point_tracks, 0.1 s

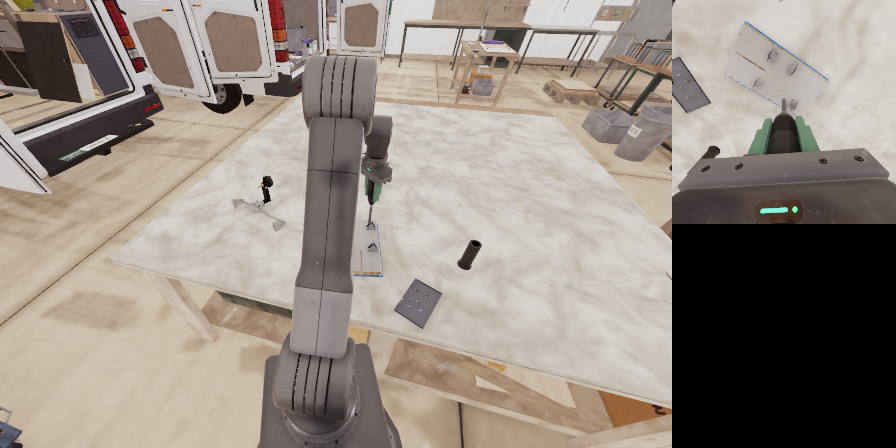R 122 -99 865, 1 73 68, -56 -56 61, 32. Base. Camera 736, 0 -73 -68
0: (374.5, 162.2, 0.783)
1: (376.1, 197.7, 0.849)
2: (366.1, 190.1, 0.881)
base: (0.000, 0.000, 0.000)

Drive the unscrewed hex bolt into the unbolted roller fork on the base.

0: (374.6, 160.8, 0.786)
1: (373.5, 193.5, 0.864)
2: (368.5, 191.4, 0.873)
